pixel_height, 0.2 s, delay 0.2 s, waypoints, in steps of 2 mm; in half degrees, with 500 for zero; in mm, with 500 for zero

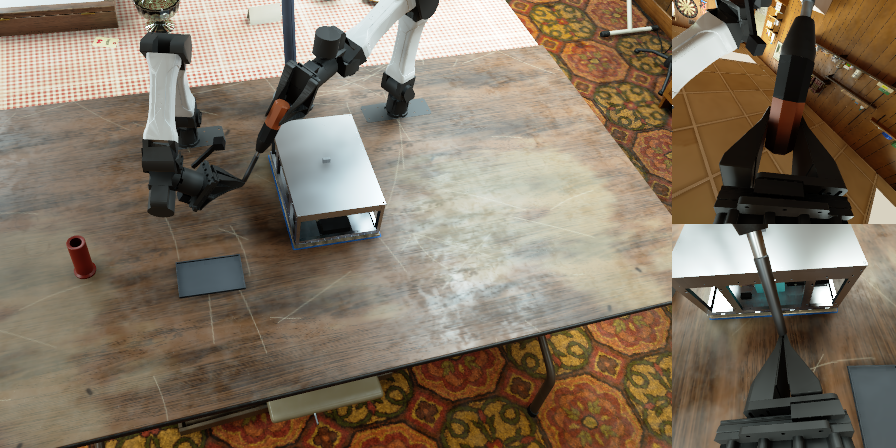R -117 1195 1069, 79 58 19, 32 -13 -94, 2. L -39 1025 1115, -52 -9 -85, 82 20 -53, 34. Camera 2071, 7 78 63, 100 -9 0

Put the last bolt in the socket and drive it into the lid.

R239181438501500499498 L274116523501500499490
